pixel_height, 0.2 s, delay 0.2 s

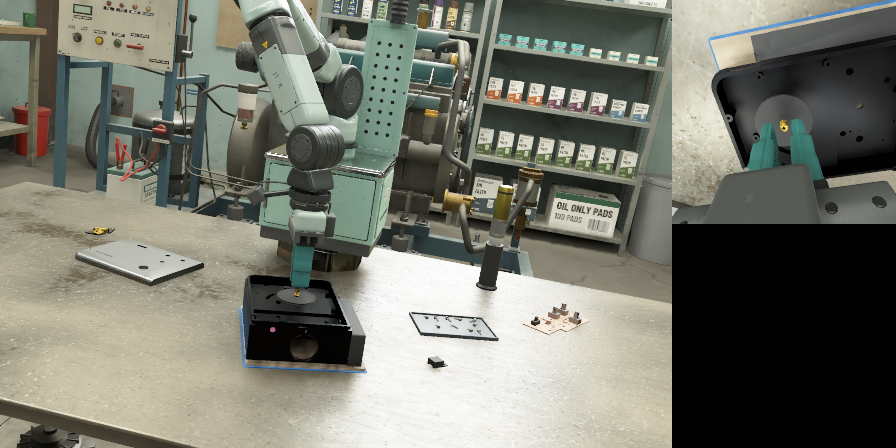R -6 406 1146, 1 100 0, 16 0 -99, 17. Camera 501, 4 26 97, 99 -14 0

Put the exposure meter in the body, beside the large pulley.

R329260135500527500505
